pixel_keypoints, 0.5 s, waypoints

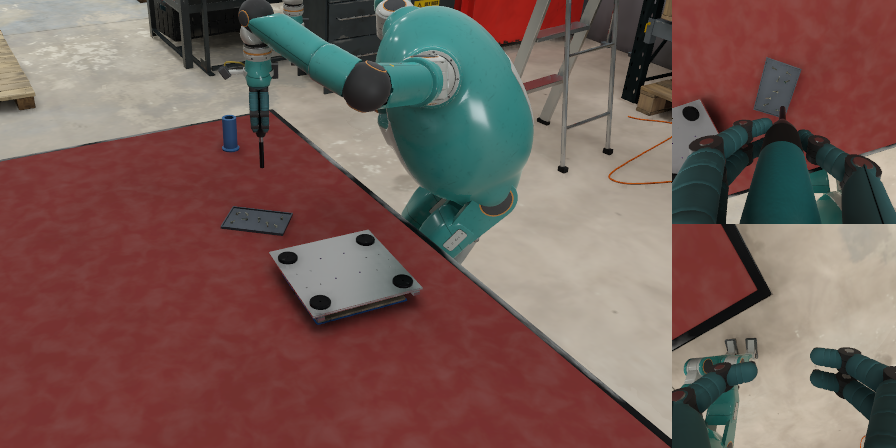R -129 -495 2307, -2 86 51, -7 -51 85, 47, tips 0 -33 130, 12 31 130, -12 31 131. L -166 -224 1662, -2 86 51, -7 -51 85, 23, tips 0 20 145, 12 -19 146, -12 -20 146. Base. Camera 913, 2 -86 -52

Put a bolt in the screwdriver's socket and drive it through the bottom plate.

R457199500457262501457253498t500501500i500500500m500500500 L423269499424343496425351503t500467481i500524489m500527488 B496534518
